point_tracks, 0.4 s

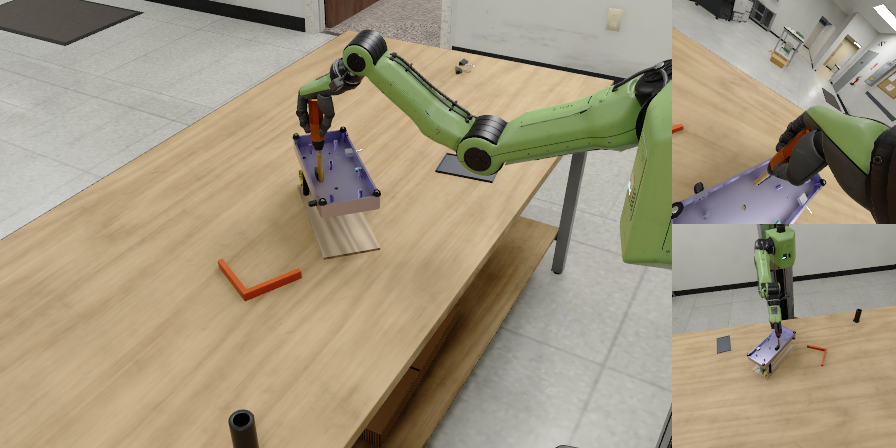R -42 -200 1464, -3 79 61, -78 -40 49, 19, tips 15 31 124, 24 62 125, 6 67 125, -10 43 56. Base. Camera 937, -4 -81 -58
0: (315.7, 74.6, 1.391)
1: (322.3, 130.5, 1.454)
2: (308.1, 124.3, 1.473)
3: (0.015, 0.031, 0.124)
4: (0.024, 0.062, 0.125)
5: (0.006, 0.067, 0.125)
6: (-0.010, 0.043, 0.056)
base: (0.000, 0.000, 0.000)

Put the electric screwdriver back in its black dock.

0: (316.3, 72.7, 1.391)
1: (319.8, 127.8, 1.457)
2: (311.1, 124.0, 1.469)
3: (0.017, 0.059, 0.112)
4: (0.022, 0.052, 0.121)
5: (0.005, 0.047, 0.116)
6: (-0.010, 0.042, 0.056)
